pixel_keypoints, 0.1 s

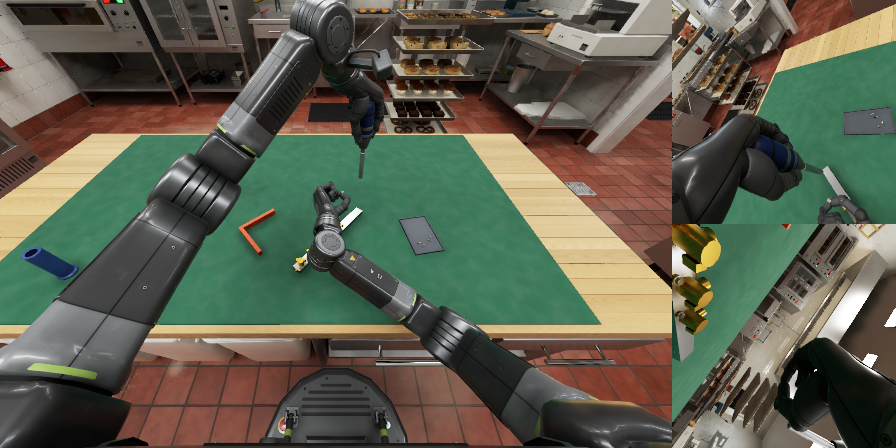R 22 -91 637, 64 -56 53, -77 -48 42, 0, tips 18 41 106, 19 53 107, 7 44 66, -10 42 59, -22 41 54. L 63 -206 515, -1 62 78, -71 54 -44, 24, tips 20 -26 124, 24 -67 125, 7 -64 124, -10 -43 56, -22 -42 50. Base. Head 0 46. Camera 588, 0 -65 -76

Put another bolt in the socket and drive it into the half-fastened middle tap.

R478483506509451503504446502t500502499i501498498m500500500r500500500l501500500 L539280480527373490535366478t500466487i497517495m499515493r500501500l500500500 B500500500
